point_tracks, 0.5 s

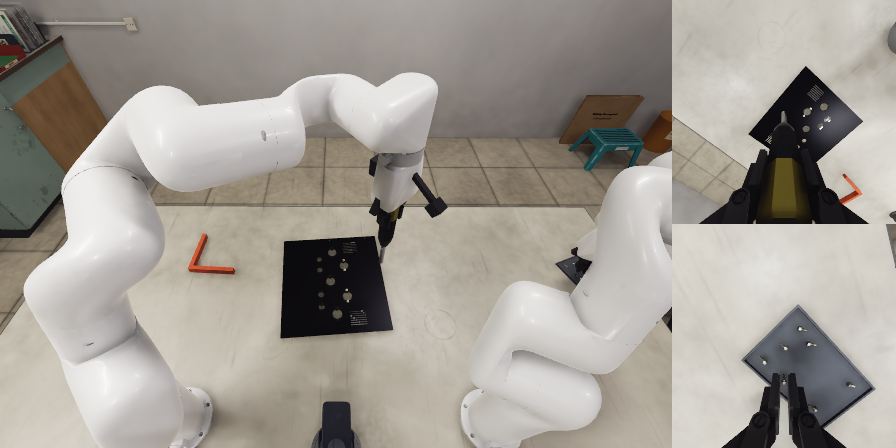R 694 114 900, 6 56 83, 92 30 -26, 8. L 115 -24 684, 0 66 75, -71 53 -47, 33. Camera 806, 0 -66 -75
0: (612.9, 241.8, 0.801)
1: (579.1, 262.3, 0.903)
2: (590.4, 265.6, 0.896)
10: (397.5, 166.5, 0.594)
11: (381.2, 218.1, 0.672)
12: (397.1, 205.3, 0.696)

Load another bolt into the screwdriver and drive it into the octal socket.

0: (607.4, 244.9, 0.821)
1: (574.8, 264.5, 0.923)
2: (586.3, 268.0, 0.916)
10: (397.6, 166.0, 0.593)
11: (386.3, 213.6, 0.679)
12: (392.3, 208.8, 0.688)
